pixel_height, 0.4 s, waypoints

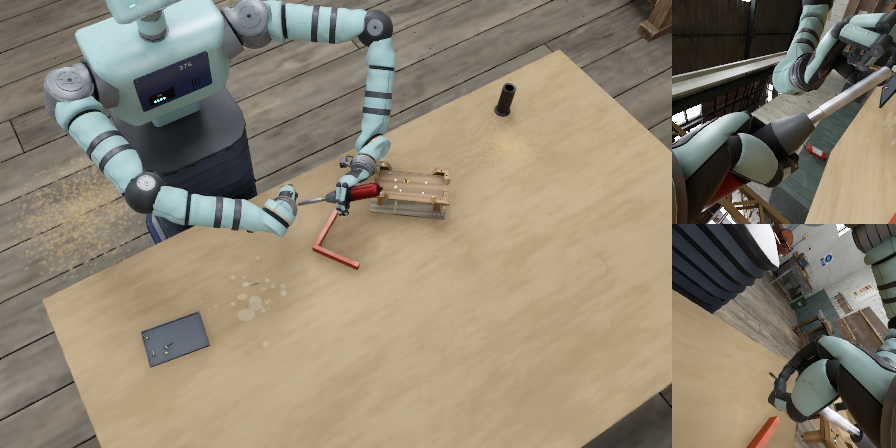R -109 1392 896, 22 96 19, 1 -20 98, 0, tips 16 34 90, 16 44 91, 5 38 53. L 17 1337 844, -14 57 -81, 43 77 47, 0, tips 13 -34 102, 18 -39 103, 5 -34 100. Base. Camera 1492, 0 86 52, 100 0 0

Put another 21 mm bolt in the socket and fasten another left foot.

R294205101514495500500t500504498i501495496m500500500 L342211156500500500500t494480490i497519488m500502498 B500500500
